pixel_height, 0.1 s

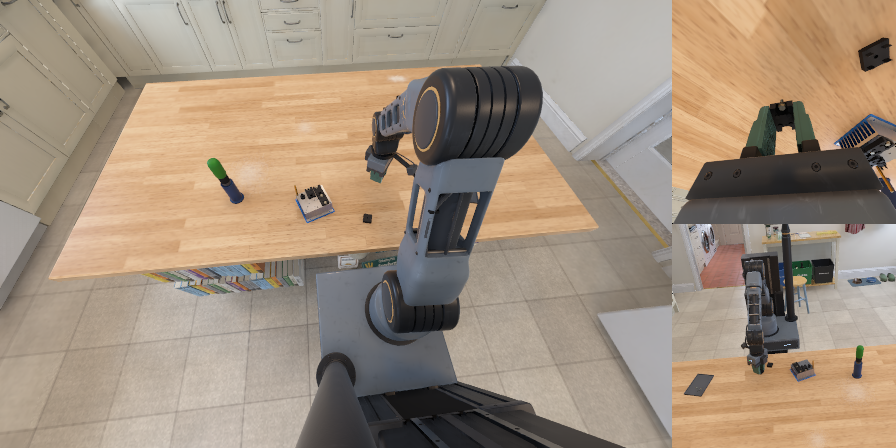R 139 569 485, 4 100 2, -49 4 -87, 25. Base. Camera 654, 0 88 47, 100 0 0

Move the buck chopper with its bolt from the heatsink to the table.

R382177060497487503475 B500500500
